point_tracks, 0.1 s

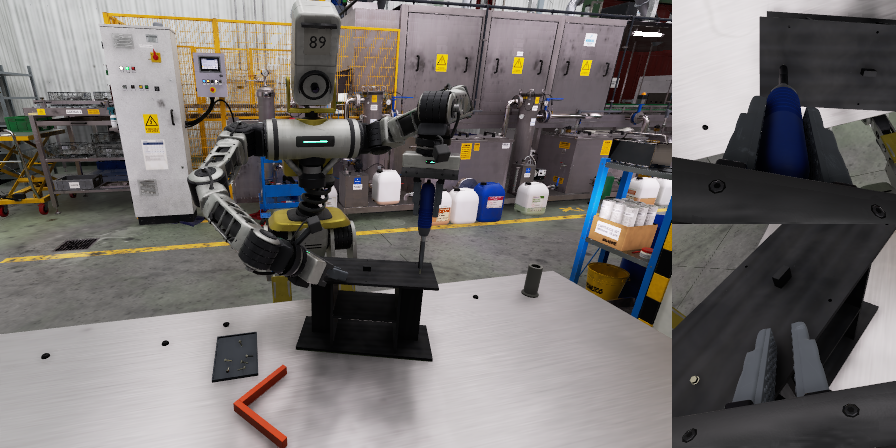R 5 109 781, 69 30 66, 60 27 -75, 14. L 193 -30 759, -1 94 33, -96 -10 26, 30. Base. Camera 570, 1 -94 -34
0: (295.9, 259.9, 0.702)
1: (332.8, 269.5, 0.794)
2: (342.2, 275.4, 0.768)
10: (430.7, 152.6, 0.720)
11: (413.3, 208.1, 0.766)
12: (437.0, 210.2, 0.753)
base: (0.000, 0.000, 0.000)

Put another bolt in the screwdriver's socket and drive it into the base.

0: (296.0, 260.1, 0.702)
1: (332.8, 269.9, 0.794)
2: (342.2, 275.8, 0.768)
10: (430.7, 154.0, 0.721)
11: (420.3, 210.0, 0.763)
12: (429.9, 210.8, 0.758)
